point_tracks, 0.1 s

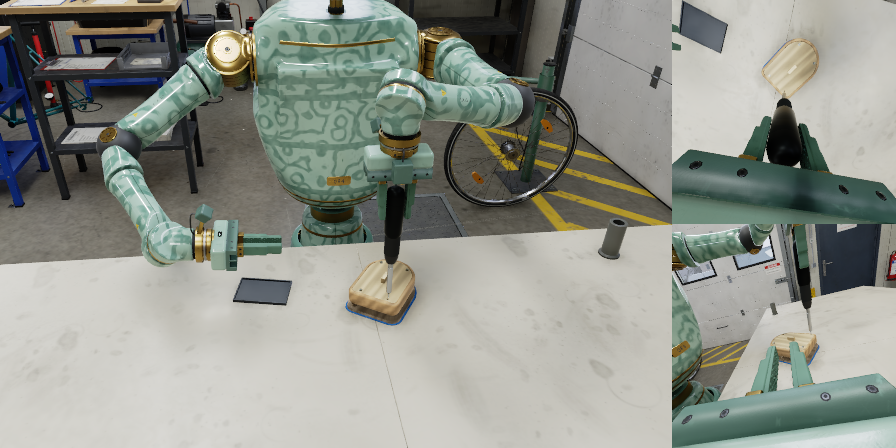R -119 40 1080, 99 0 14, 11 53 -84, 17. L 105 -23 983, 0 85 53, 99 -6 9, 35. Camera 756, 0 -85 -53
0: (212.2, 243.6, 1.064)
1: (274.4, 238.3, 1.096)
2: (274.8, 248.8, 1.065)
10: (397.8, 148.5, 0.920)
11: (408.6, 209.4, 0.986)
12: (378.5, 211.1, 0.981)

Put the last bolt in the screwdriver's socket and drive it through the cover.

0: (212.2, 243.6, 1.064)
1: (274.4, 238.3, 1.096)
2: (274.8, 248.7, 1.065)
10: (397.2, 149.1, 0.923)
11: (405.0, 209.9, 0.989)
12: (380.6, 211.2, 0.984)
